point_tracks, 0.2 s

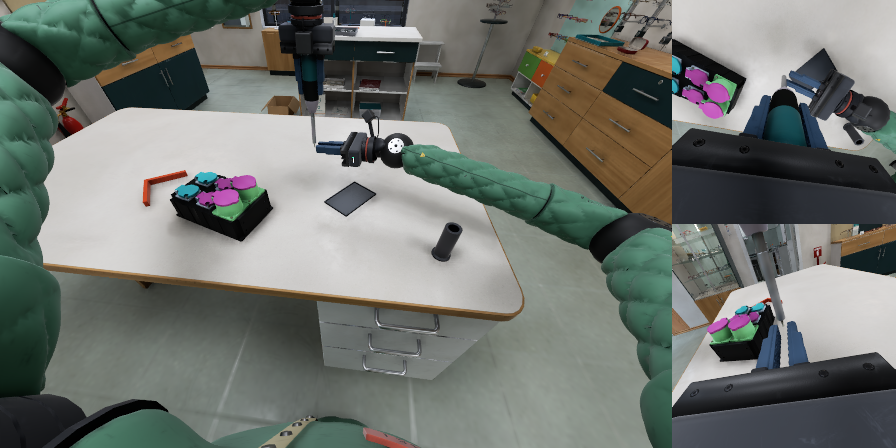R -41 -217 698, -95 -13 28, 29 -68 67, 11. L -60 -326 593, 0 69 72, 99 9 -8, 36. Base. Camera 523, 0 -70 -72
0: (362.3, 148.4, 0.665)
1: (318.8, 148.9, 0.688)
2: (322.4, 143.7, 0.708)
10: (305.9, 23.6, 0.506)
11: (321.4, 87.9, 0.590)
12: (298.6, 86.8, 0.595)
base: (0.000, 0.000, 0.000)

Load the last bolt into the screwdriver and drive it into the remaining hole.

0: (367.2, 149.4, 0.663)
1: (323.5, 149.9, 0.686)
2: (326.9, 144.6, 0.706)
10: (306.1, 22.8, 0.505)
11: (320.3, 87.2, 0.589)
12: (300.1, 86.3, 0.593)
